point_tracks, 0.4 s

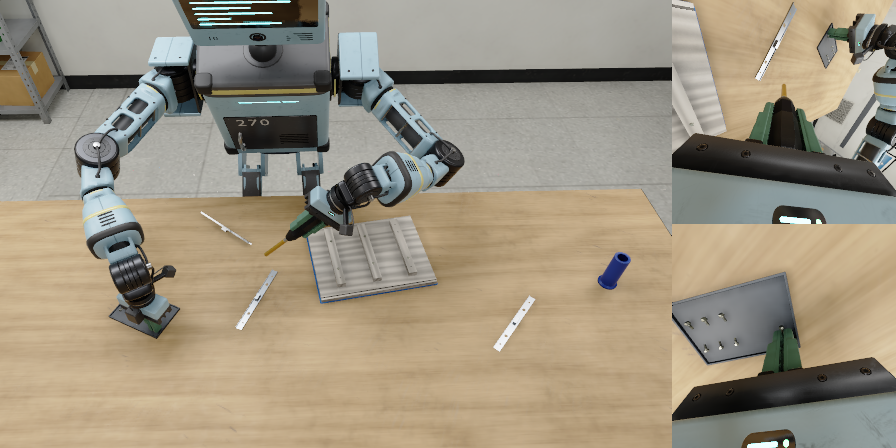R -444 250 1266, 0 68 73, 91 31 -28, 2. L -86 12 1266, -71 50 50, -71 -47 -53, 29. Base. Camera 1871, 0 -68 -73
0: (140.5, 296.5, 1.179)
1: (150.0, 323.2, 1.269)
2: (157.4, 326.6, 1.263)
10: (334.4, 202.5, 1.206)
11: (292.2, 223.3, 1.253)
12: (307.2, 232.6, 1.279)
base: (0.000, 0.000, 0.000)

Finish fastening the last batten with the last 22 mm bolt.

0: (139.7, 293.0, 1.171)
1: (150.0, 320.3, 1.262)
2: (156.6, 323.3, 1.256)
10: (334.4, 202.3, 1.205)
11: (296.7, 225.9, 1.260)
12: (302.9, 229.7, 1.271)
